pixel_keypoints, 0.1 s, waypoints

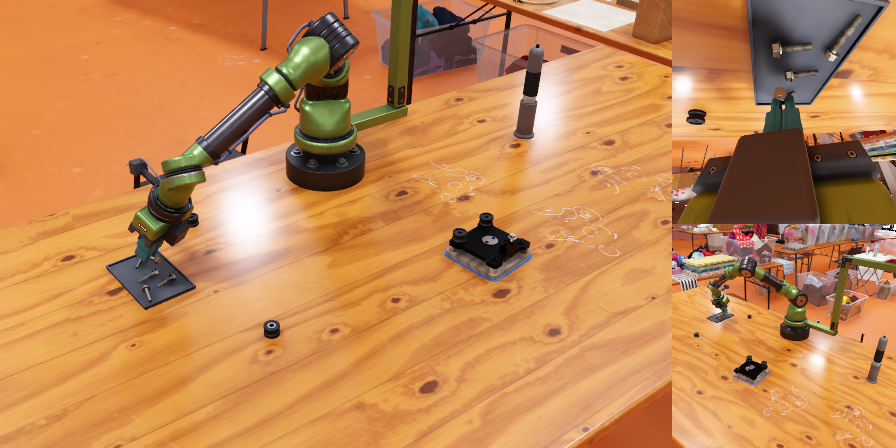R -330 47 1355, -43 58 69, -53 45 -72, 5. Camera 815, 1 -84 -54

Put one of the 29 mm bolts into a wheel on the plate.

R334473506314534499308542501
